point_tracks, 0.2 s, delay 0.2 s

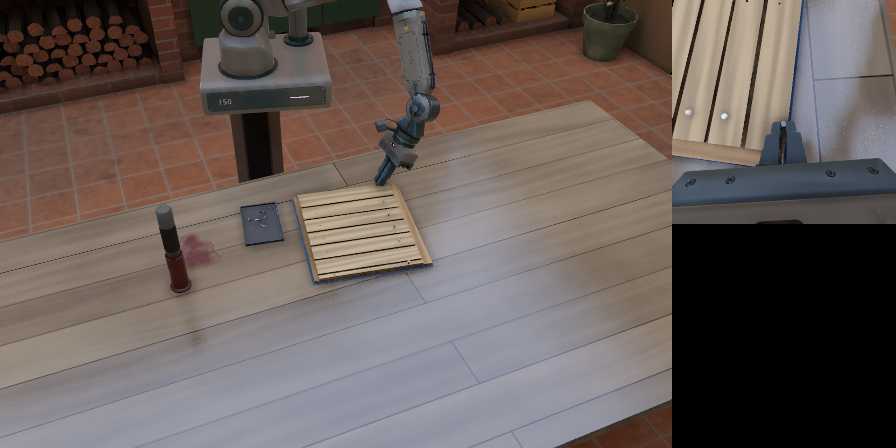R 119 -118 1735, -45 78 43, -39 -61 69, 5. Base. Camera 1097, 0 -75 -66
0: (401.8, 141.4, 1.683)
1: (381.5, 181.4, 1.727)
2: (377.4, 176.1, 1.744)
base: (0.000, 0.000, 0.000)

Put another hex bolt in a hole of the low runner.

0: (401.5, 142.6, 1.686)
1: (381.2, 182.3, 1.730)
2: (377.4, 177.5, 1.746)
